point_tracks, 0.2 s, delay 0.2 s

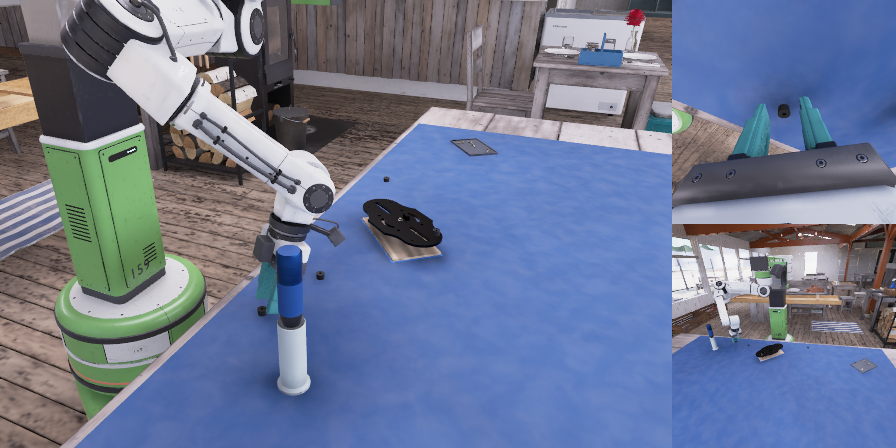R -114 130 906, -27 91 31, 48 40 -78, 38. Base. Camera 557, 0 -89 -46
0: (285.4, 235.1, 0.869)
1: (262.7, 289.7, 0.929)
2: (275.7, 307.0, 0.884)
base: (0.000, 0.000, 0.000)

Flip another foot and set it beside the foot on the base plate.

0: (285.1, 239.1, 0.873)
1: (262.4, 293.3, 0.933)
2: (275.5, 310.6, 0.888)
